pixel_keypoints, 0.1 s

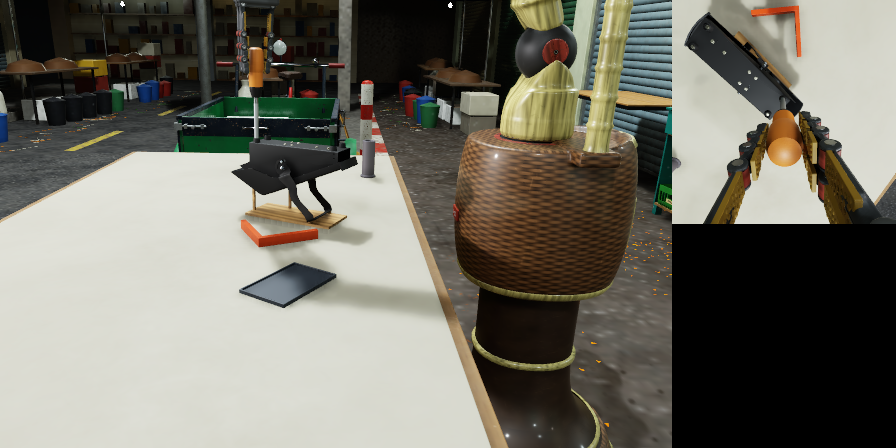R -179 -357 1228, -6 94 34, -92 8 -37, 36. Base. Camera 400, 1 -95 -31

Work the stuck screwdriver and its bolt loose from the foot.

R420172500428258497410257502 B500500500
